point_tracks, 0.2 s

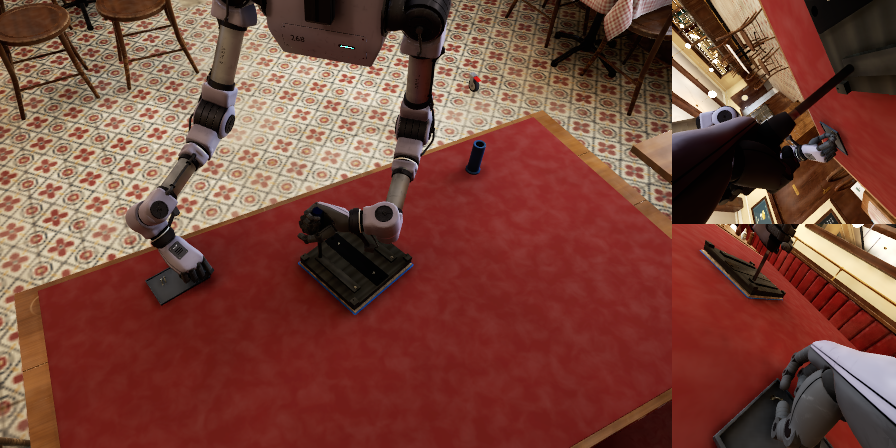R -376 140 1436, 7 67 74, 84 35 -40, 5, tips 15 32 108, 22 60 109, 5 44 74, -11 40 66, -27 38 59. L -96 33 1310, -84 47 -28, 53 56 -64, 0, tips 35 -64 103, 21 -39 66, 5 -38 67, -11 -33 62, -26 -31 59. Base. Camera 1205, 0 -64 -77
0: (185.4, 245.9, 1.348)
1: (194.2, 272.2, 1.441)
2: (201.0, 275.9, 1.431)
3: (0.015, 0.032, 0.108)
4: (0.022, 0.060, 0.109)
5: (0.005, 0.044, 0.074)
6: (-0.011, 0.040, 0.066)
7: (-0.027, 0.038, 0.059)
10: (336.7, 214.0, 1.344)
11: (298.4, 238.6, 1.304)
12: (294.6, 234.0, 1.317)
13: (0.035, -0.064, 0.103)
14: (0.021, -0.039, 0.066)
15: (0.005, -0.038, 0.067)
16: (-0.011, -0.033, 0.062)
17: (-0.026, -0.031, 0.059)
base: (0.000, 0.000, 0.000)

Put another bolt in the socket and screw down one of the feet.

0: (186.0, 247.0, 1.353)
1: (194.8, 273.2, 1.446)
2: (201.6, 276.8, 1.436)
5: (0.005, 0.044, 0.075)
7: (-0.027, 0.038, 0.060)
10: (337.2, 214.8, 1.349)
11: (299.0, 239.0, 1.308)
12: (295.2, 234.5, 1.321)
13: (0.035, -0.065, 0.102)
14: (0.020, -0.046, 0.059)
15: (0.007, -0.046, 0.055)
16: (-0.010, -0.041, 0.055)
17: (-0.026, -0.041, 0.048)
